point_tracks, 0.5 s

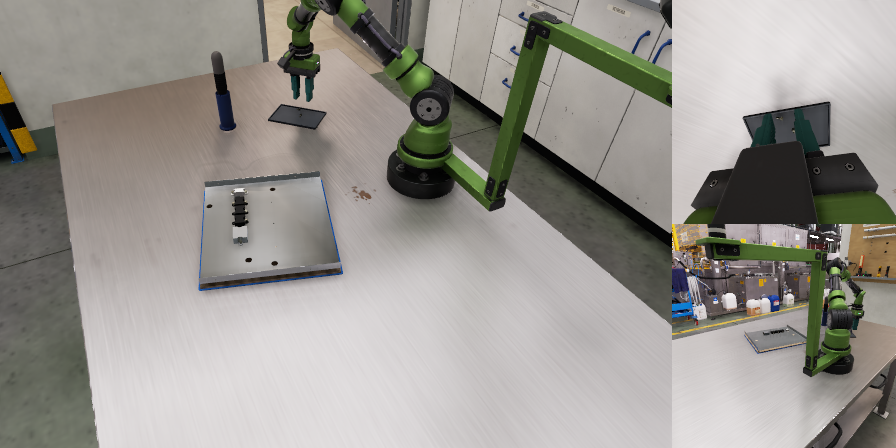R -98 -382 1467, -1 74 67, 94 23 -24, 30. Camera 752, 0 -74 -67
0: (300.5, 54.9, 1.386)
1: (294.2, 92.7, 1.473)
2: (309.9, 95.5, 1.461)

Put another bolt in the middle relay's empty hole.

0: (299.3, 55.4, 1.370)
1: (293.3, 93.7, 1.457)
2: (309.2, 96.4, 1.445)
